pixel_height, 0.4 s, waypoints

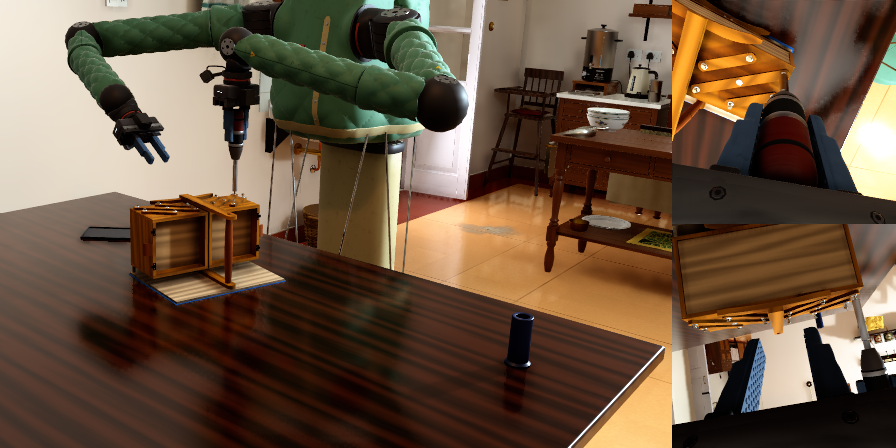R -416 394 1924, 61 56 -57, 68 0 73, 33. L -222 325 1892, -1 100 0, 60 0 80, 35. Camera 631, 1 27 96, 100 -5 0

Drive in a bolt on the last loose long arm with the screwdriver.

R156156238500500500500 L235135305500500500490
